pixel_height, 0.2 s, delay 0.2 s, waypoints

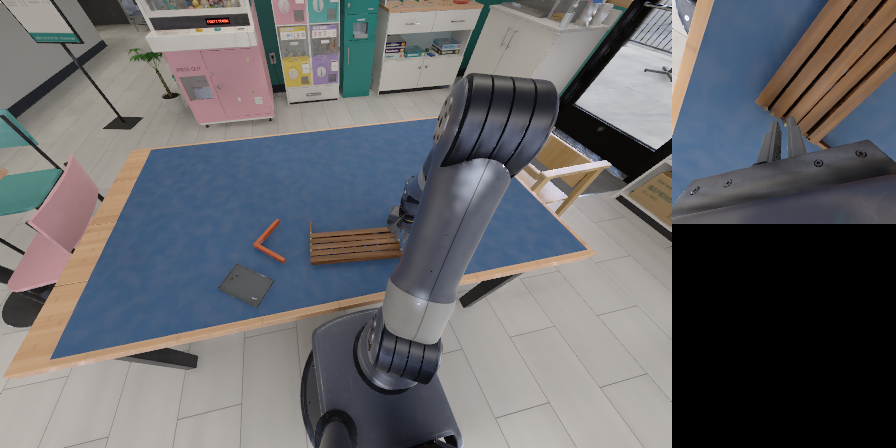R 219 640 419, 0 100 -1, -87 0 49, 11. Base. Camera 687, 0 80 60, 100 0 0

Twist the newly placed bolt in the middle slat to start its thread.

R399237041487500504500 B500500500
